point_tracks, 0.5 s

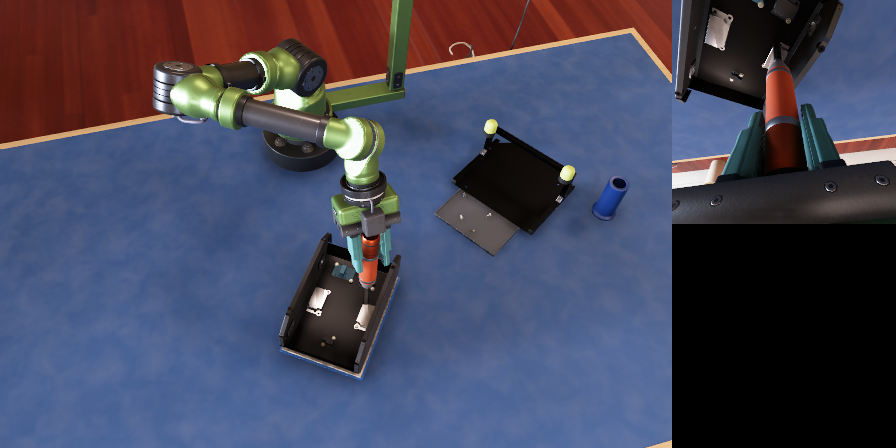R 56 56 1063, 11 81 58, 95 -25 17, 34. Camera 1086, 0 -57 -82
0: (363.6, 196.0, 0.994)
1: (353.7, 262.1, 1.058)
2: (385.4, 253.5, 1.067)

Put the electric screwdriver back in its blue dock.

0: (364.4, 191.1, 0.984)
1: (364.1, 255.4, 1.051)
2: (375.9, 252.2, 1.055)
